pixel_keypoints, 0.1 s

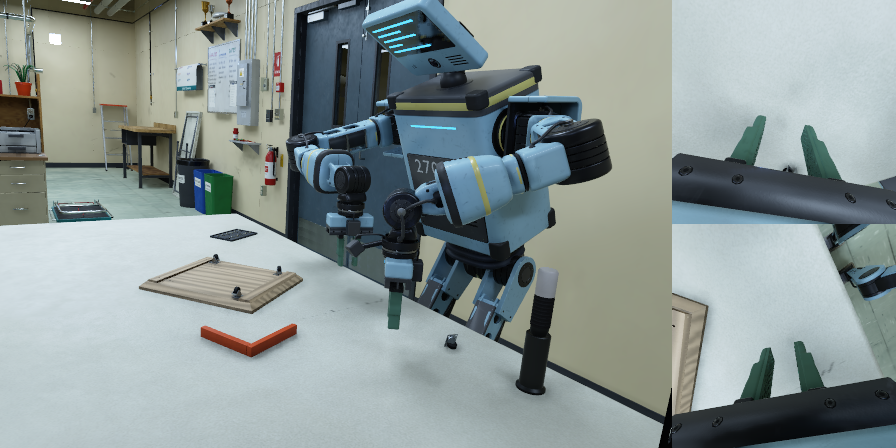R 29 94 1246, -5 98 21, 97 0 23, 26. L 109 175 922, -6 98 20, 10 -20 98, 44. Base. Camera 419, 6 -98 -20

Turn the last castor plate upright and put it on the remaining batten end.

R513485500502553500519553500 L578550504578632501567650508
